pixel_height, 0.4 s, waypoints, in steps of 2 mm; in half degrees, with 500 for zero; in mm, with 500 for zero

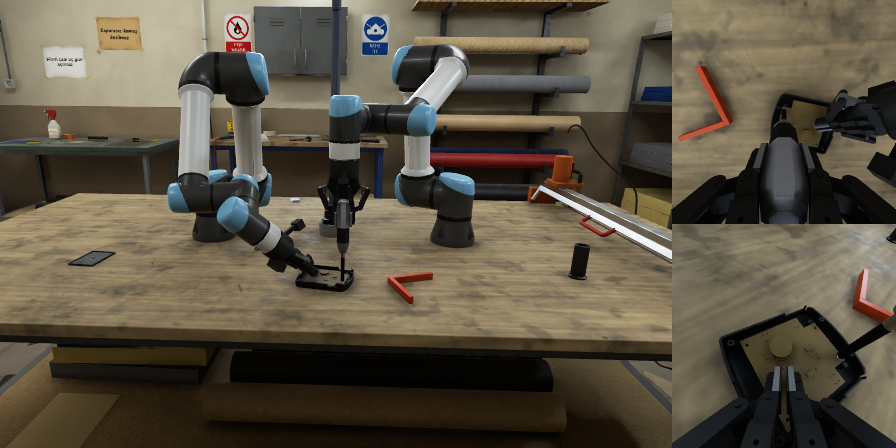R -66 462 1144, 64 67 39, 66 -21 -72, 4. L 22 306 1118, 0 100 -1, -100 0 4, 31. Camera 1260, 0 28 96, 100 -1 0

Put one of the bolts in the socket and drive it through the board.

R309270398499500500503 L342219473500500500490
